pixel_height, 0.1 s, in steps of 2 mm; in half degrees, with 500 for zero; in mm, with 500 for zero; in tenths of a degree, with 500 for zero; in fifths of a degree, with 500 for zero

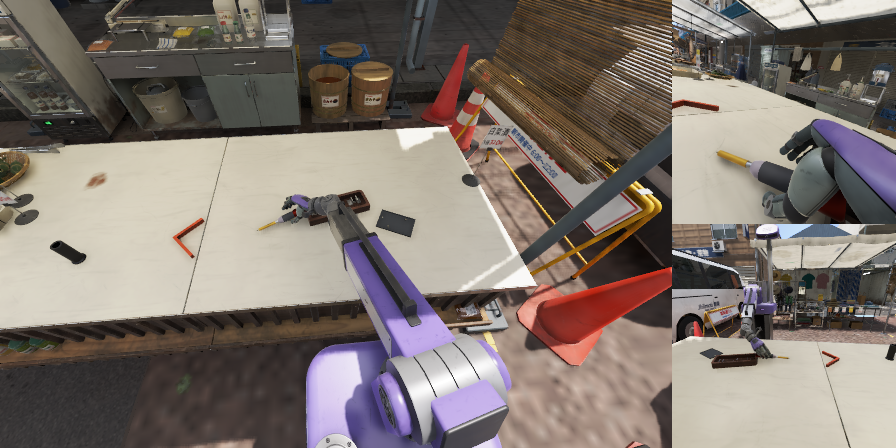R -191 842 661, -55 83 -8, -53 -27 80, 54, tips 15 13 122, 21 82 123, 4 82 123, -12 83 120, -28 84 106. Base. Head -5 54. Camera 1653, 0 81 59, 100 0 0

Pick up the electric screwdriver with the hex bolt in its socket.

R288215397500501499501t499500500i500500500m500500501r500500500l501500500 B500500500
